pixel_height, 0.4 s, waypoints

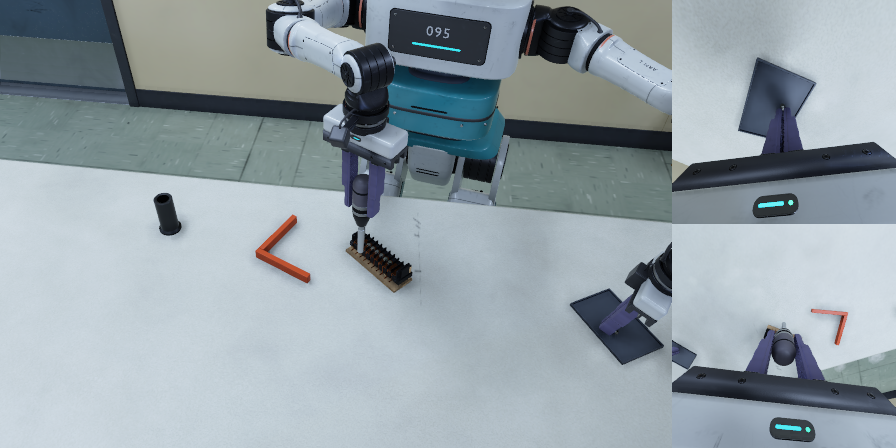R 45 715 774, 0 100 0, -80 0 60, 35. L 511 943 687, -21 97 16, -59 1 -81, 2. Base. Camera 961, 0 70 71, 100 0 0

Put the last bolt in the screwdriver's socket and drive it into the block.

R361202246500500500490 L609324019500500500498
